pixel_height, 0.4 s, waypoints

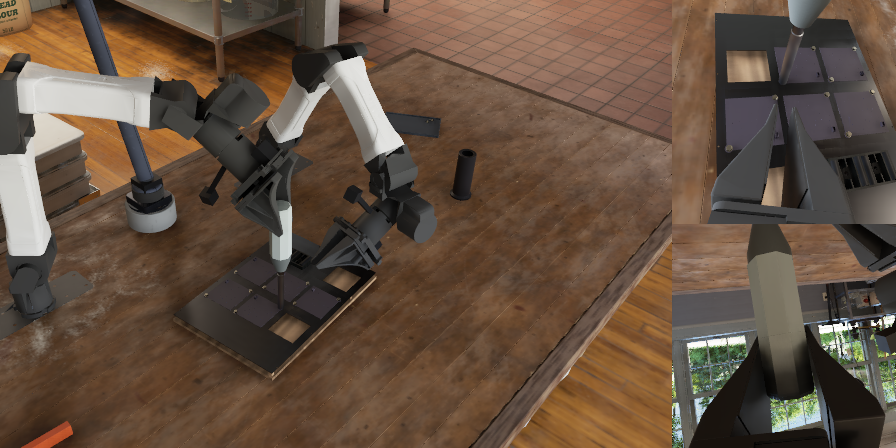R -63 680 897, 73 62 -29, 37 0 93, 34. L -1 798 949, -67 50 -55, -64 0 77, 12. Camera 883, 2 60 80, 100 -4 0

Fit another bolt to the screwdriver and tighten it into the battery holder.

R281224201500499500490 L318260085500500500500
